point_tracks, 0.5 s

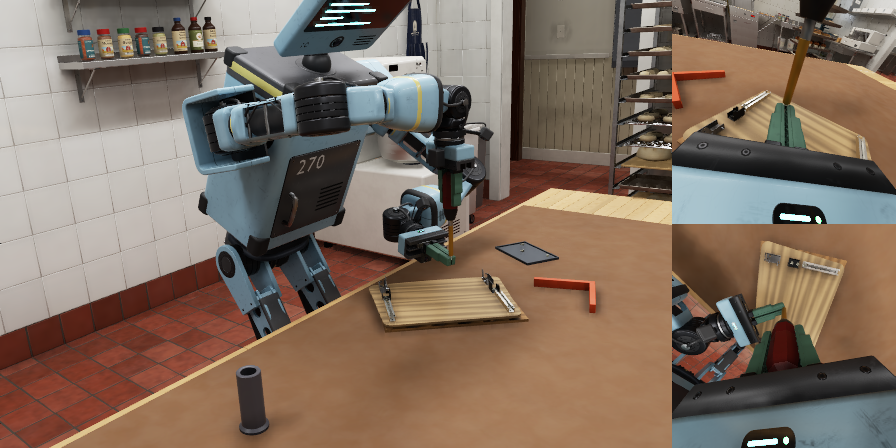R 248 -55 1379, 7 96 29, 45 23 -87, 30. L 252 79 1428, 48 37 -79, -88 19 -44, 2. Base. Camera 1352, -6 -96 -29
0: (448.4, 142.8, 1.345)
1: (442.5, 195.5, 1.401)
2: (456.5, 200.0, 1.357)
10: (416.1, 237.4, 1.523)
11: (443.3, 259.4, 1.423)
12: (451.1, 257.3, 1.433)
base: (0.000, 0.000, 0.000)

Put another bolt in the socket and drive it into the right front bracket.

0: (448.8, 143.2, 1.342)
1: (447.1, 197.2, 1.386)
2: (452.6, 199.1, 1.368)
10: (416.3, 237.1, 1.523)
11: (443.9, 258.7, 1.423)
12: (451.0, 256.8, 1.431)
